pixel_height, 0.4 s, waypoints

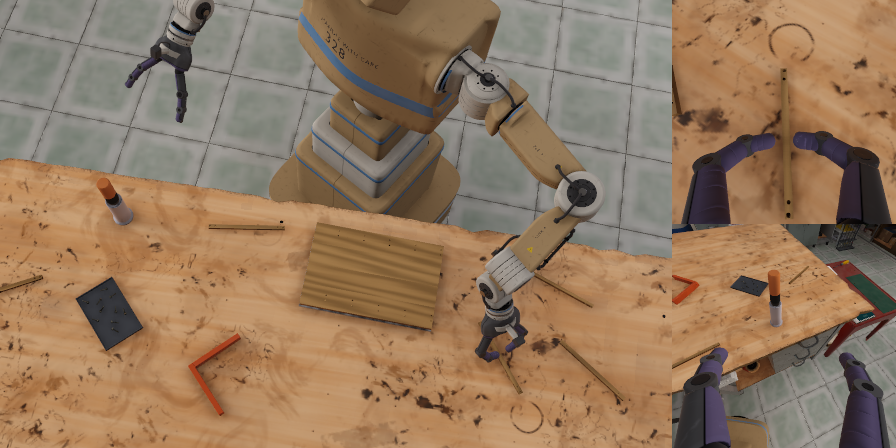R -375 1512 895, -43 67 -60, -81 0 59, 126, tips 0 -74 146, 0 74 147. L 417 1719 363, 20 87 -46, -90 -2 -44, 18, tips 0 18 130, 0 -17 131. Base. Camera 1742, 2 93 37, 100 -2 0

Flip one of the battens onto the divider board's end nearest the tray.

R154098230500500500500t500500500i500500500 L499355007502501498501t500501501i500500500 B500500500
